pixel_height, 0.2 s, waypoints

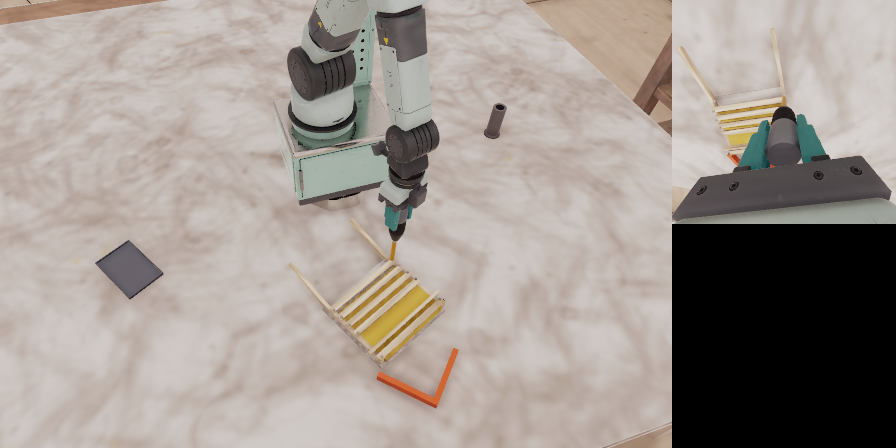R 134 819 669, -1 100 0, 72 1 70, 36. Camera 1010, 0 78 62, 100 0 0

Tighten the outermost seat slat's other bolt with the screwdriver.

R397216193501500499464
